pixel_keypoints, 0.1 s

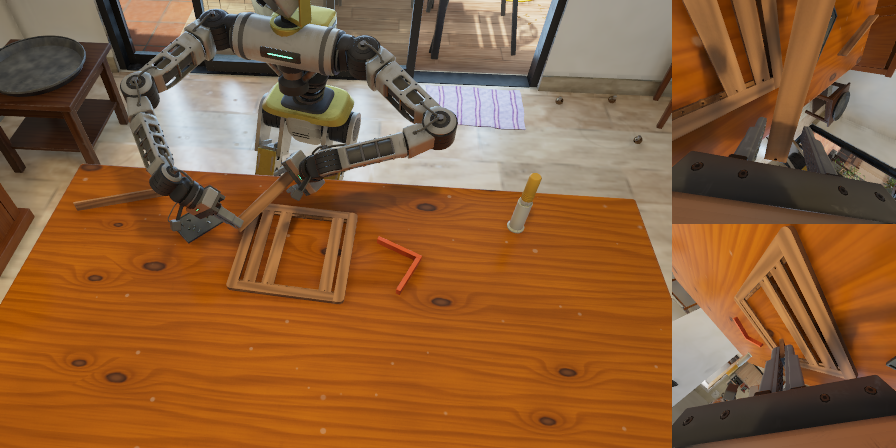R -258 -3 1378, 74 50 45, -59 15 79, 5. L -143 -120 1476, -59 15 79, -58 -76 -29, 48. Base. Camera 1171, 0 -64 -77

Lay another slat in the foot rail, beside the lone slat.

R361461500402496502399498498 L472419500445428504452441496 B500500500
